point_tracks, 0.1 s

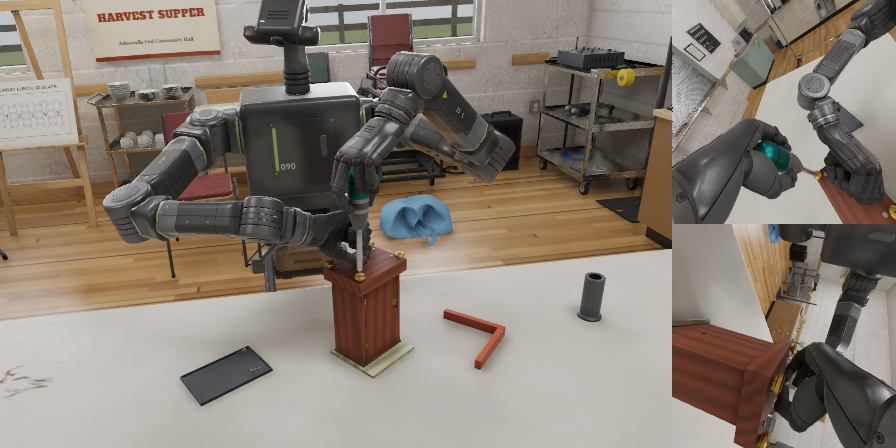R 65 66 977, 85 52 -5, 29 -39 87, 0, tips 17 37 106, 18 57 108, 6 44 74, -10 40 66, -21 39 59. L 37 -37 869, 2 93 37, 79 -24 56, 27, tips 15 -27 124, 24 -68 125, 6 -70 125, -11 -42 56, -22 -42 51. Base. Camera 654, -5 -92 -40
0: (315.0, 225.0, 0.984)
1: (368.7, 261.3, 0.969)
2: (371.3, 256.5, 0.986)
3: (0.017, 0.037, 0.106)
4: (0.018, 0.057, 0.108)
5: (0.006, 0.044, 0.074)
6: (-0.010, 0.040, 0.066)
7: (-0.021, 0.039, 0.059)
10: (357.5, 128.2, 0.824)
11: (368.6, 197.7, 0.882)
12: (346.4, 203.9, 0.855)
13: (0.015, -0.027, 0.124)
14: (0.024, -0.068, 0.125)
15: (0.006, -0.070, 0.125)
16: (-0.011, -0.042, 0.056)
17: (-0.022, -0.042, 0.051)
base: (0.000, 0.000, 0.000)

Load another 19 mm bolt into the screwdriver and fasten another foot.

0: (315.0, 224.9, 0.984)
1: (368.6, 261.3, 0.969)
2: (371.2, 256.5, 0.986)
3: (0.018, 0.038, 0.106)
4: (0.019, 0.056, 0.107)
5: (0.006, 0.044, 0.073)
10: (357.2, 128.2, 0.825)
11: (364.7, 198.7, 0.878)
12: (349.8, 202.9, 0.860)
13: (0.016, -0.042, 0.120)
14: (0.023, -0.062, 0.123)
15: (0.006, -0.063, 0.122)
16: (-0.011, -0.043, 0.056)
17: (-0.021, -0.041, 0.052)
